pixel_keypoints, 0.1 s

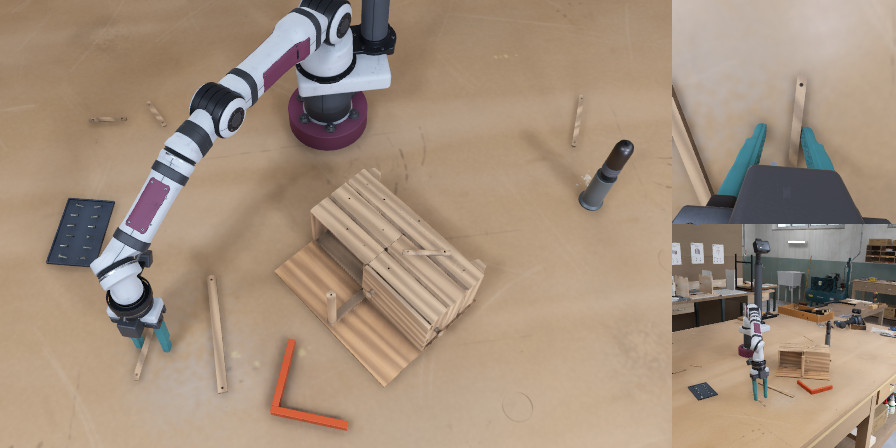R -327 213 1121, -1 61 79, -99 -13 9, 40. Camera 1090, -1 -49 -87

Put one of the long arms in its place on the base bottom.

R304626497334680497305672497
